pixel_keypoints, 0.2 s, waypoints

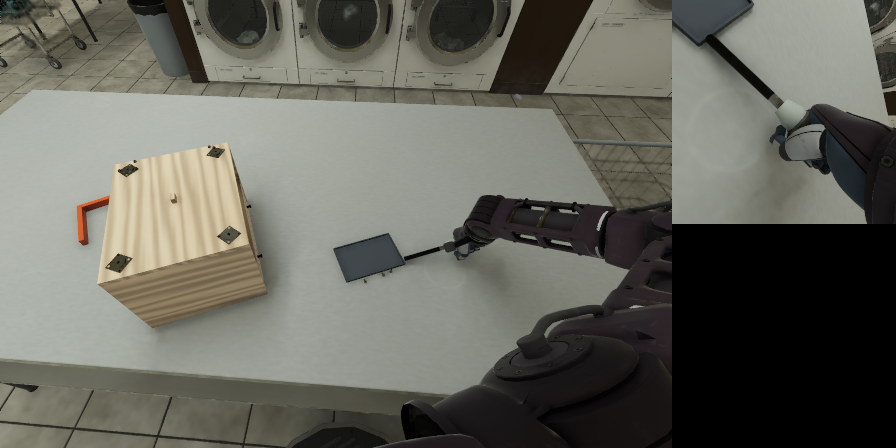R 306 82 743, 30 80 52, -10 -51 85, 0, tips 30 53 86, 16 30 59, 5 29 59, -7 26 55, -18 25 54. Base. Head -26 51. Camera 649, 0 -62 -78

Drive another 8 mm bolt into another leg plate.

R623486503630552503626544503t499502499i501509487m499510492r499510490l500509487 B500500500 E501500
